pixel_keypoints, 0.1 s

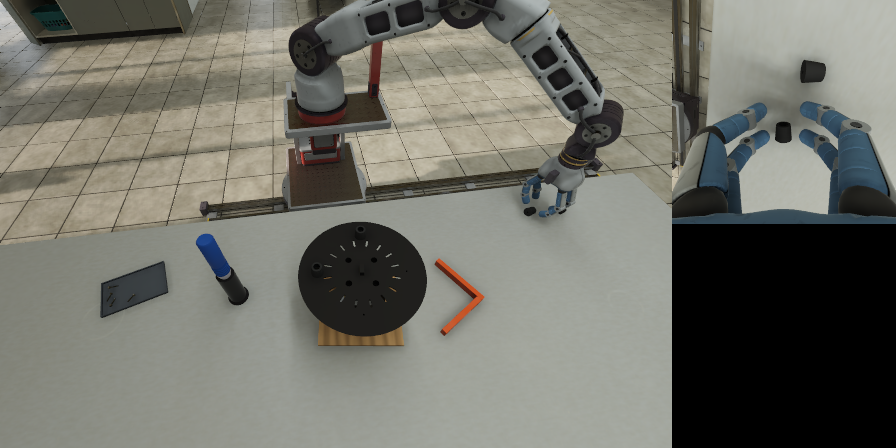R 562 -56 839, 4 61 79, 46 69 -56, 36, tips 18 -26 147, 18 26 147, -18 26 146, -18 -26 147. Base. Camera 672, -3 -62 -78

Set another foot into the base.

R725419508693460502708478507t500500499i500500500r500499500 B500500500
